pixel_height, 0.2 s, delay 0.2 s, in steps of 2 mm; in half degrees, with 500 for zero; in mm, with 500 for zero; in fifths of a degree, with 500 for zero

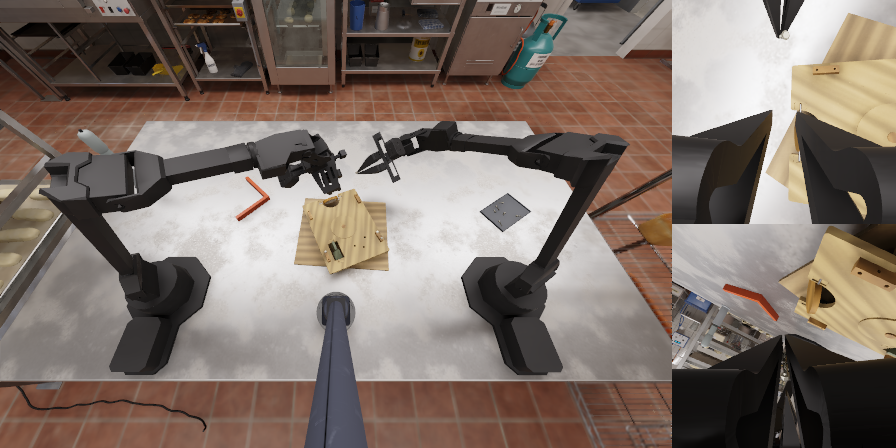R 75 525 492, -86 49 -15, 41 48 -78, 2. L -3 483 441, 30 86 41, 34 30 -89, 15. Head 0 60. Camera 1412, 0 87 50, 100 0 0

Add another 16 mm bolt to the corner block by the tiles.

R344175450477504507498 L334174464500500500500
